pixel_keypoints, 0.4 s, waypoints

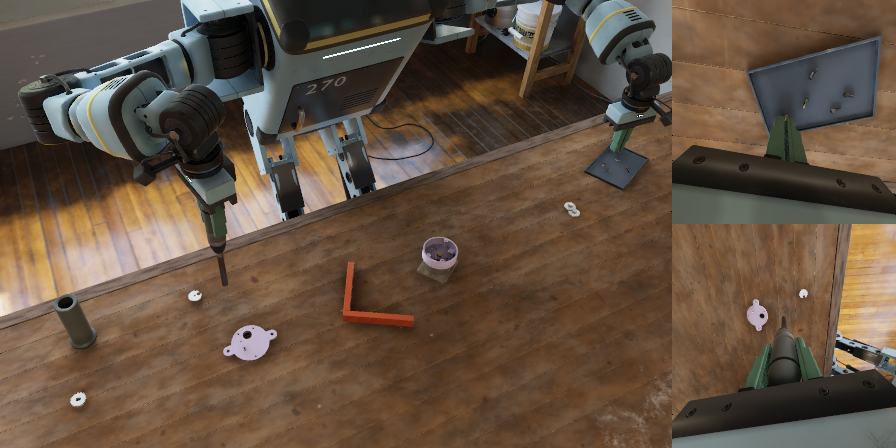R -199 -3 1012, 0 70 72, -59 -58 57, 31. L 686 -190 1513, -1 70 72, -93 25 -26, 2. Base. Camera 1727, 1 -70 -72

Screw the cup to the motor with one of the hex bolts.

R411394509421484517415474500 L796305472769373468780372469 B500500500
